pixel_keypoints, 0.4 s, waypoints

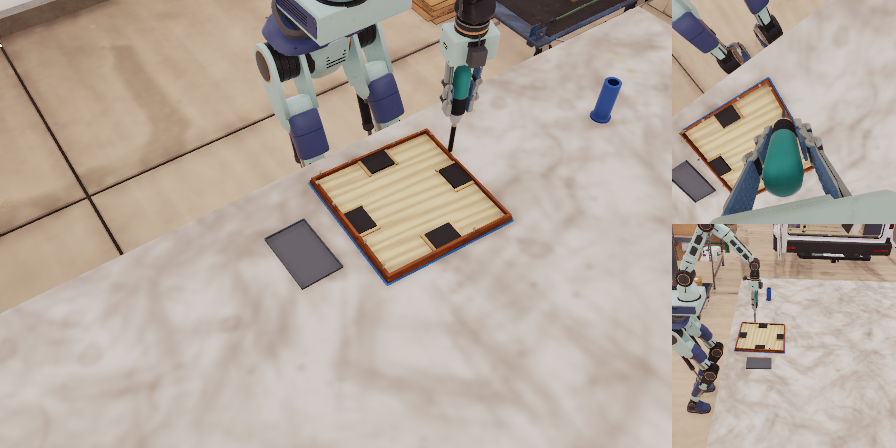R 252 -250 1400, 1 63 78, 96 -22 17, 35. Base. Camera 1099, -1 -63 -78

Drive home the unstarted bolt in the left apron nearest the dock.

R628251504615323506624320502 B500500500
